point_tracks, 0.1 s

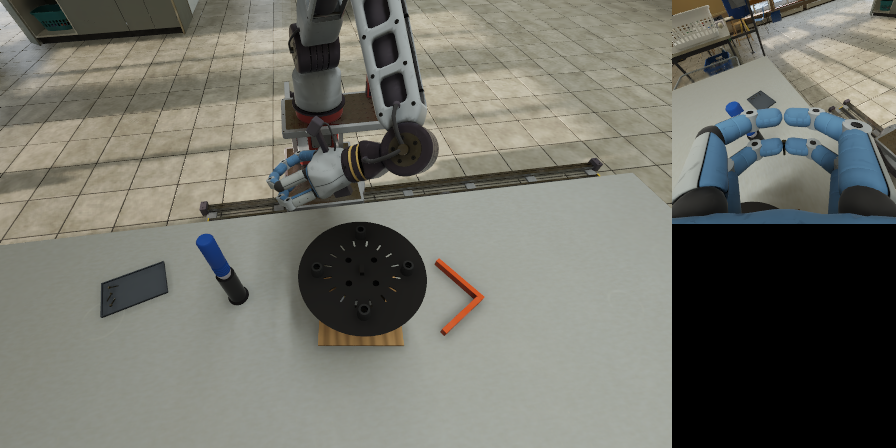R -110 -76 568, -88 14 45, 26 -65 71, 1, tips 18 -9 129, 18 8 129, -18 9 129, -18 -9 129. Base. Camera 672, -3 -62 -78
0: (332.3, 168.5, 0.514)
1: (273.5, 185.6, 0.561)
2: (278.0, 179.4, 0.576)
3: (0.018, -0.009, 0.129)
4: (0.018, 0.008, 0.129)
5: (-0.018, 0.009, 0.129)
6: (-0.018, -0.009, 0.129)
base: (0.000, 0.000, 0.000)

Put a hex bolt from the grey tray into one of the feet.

0: (365.5, 167.2, 0.535)
1: (301.8, 185.3, 0.558)
2: (303.3, 178.5, 0.573)
4: (0.018, 0.008, 0.128)
5: (-0.018, 0.007, 0.128)
6: (-0.018, -0.008, 0.128)
